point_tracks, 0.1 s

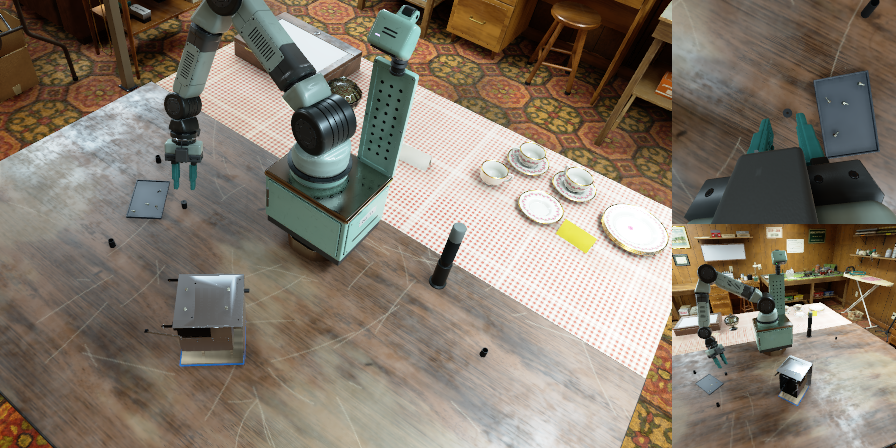R -423 -111 1544, -9 91 40, -99 -5 -11, 34. Camera 1198, 10 -66 -75
0: (183.0, 141.6, 1.495)
1: (193.6, 183.9, 1.546)
2: (173.9, 182.7, 1.541)

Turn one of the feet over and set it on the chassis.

0: (185.0, 144.3, 1.528)
1: (194.6, 186.6, 1.570)
2: (175.3, 185.2, 1.566)
